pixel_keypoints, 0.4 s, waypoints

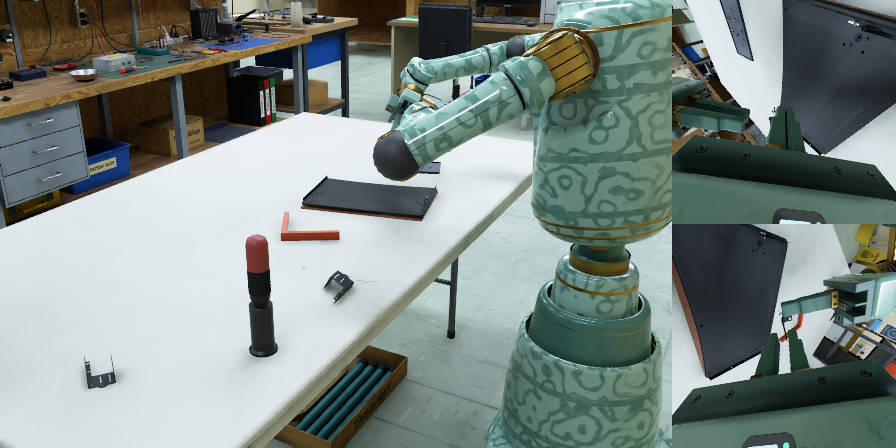R 140 -212 1785, -36 85 -37, 21 -32 -93, 14. L 143 -155 1750, -21 32 93, -37 85 -37, 1. Base. Camera 648, -2 -92 -38

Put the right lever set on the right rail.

R565333492548395492550386492 L572374500555408501557402499 B500500500
